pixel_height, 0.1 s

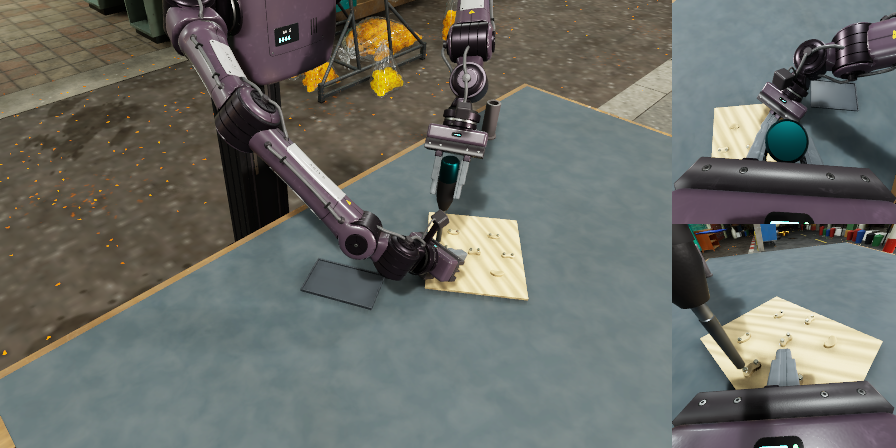R 252 750 807, 71 47 52, 60 -1 -80, 0. L 209 604 835, -20 82 -54, -94 0 35, 35. Base. Camera 772, 0 64 77, 100 1 0

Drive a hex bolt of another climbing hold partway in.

R457257014500500502500 L445191165500500500465 B500500500
